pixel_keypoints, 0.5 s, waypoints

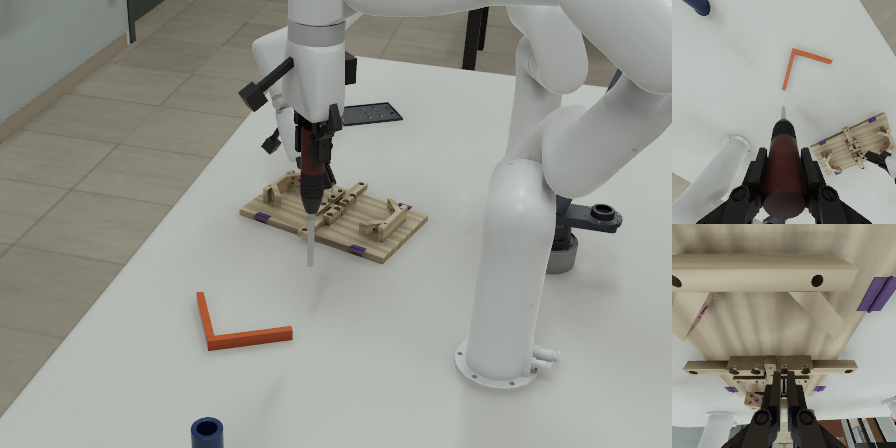R -24 -92 1762, 35 89 28, 51 -43 75, 6. L -32 -116 1289, -4 86 51, -50 -46 73, 34. Camera 896, 4 -86 -51

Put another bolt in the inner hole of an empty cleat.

R464343500483432503489426500 L479251500473369490480377510
